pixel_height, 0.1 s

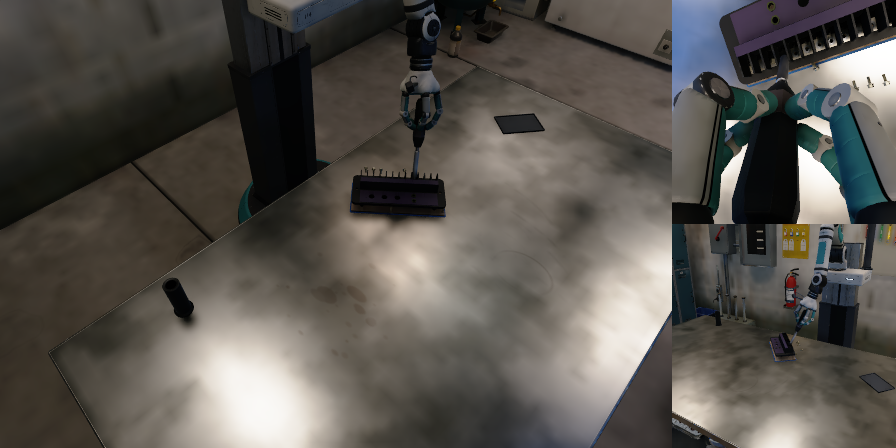R 222 776 1021, 1 91 -41, -20 40 89, 26, tips 0 -22 143, 15 -5 143, 5 17 142, -19 15 144, -25 -11 145. Base. Camera 973, -1 76 65, 100 1 0

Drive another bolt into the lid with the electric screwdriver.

R416124196501500500485t497524484i473509479m490474480r522466468l539518466
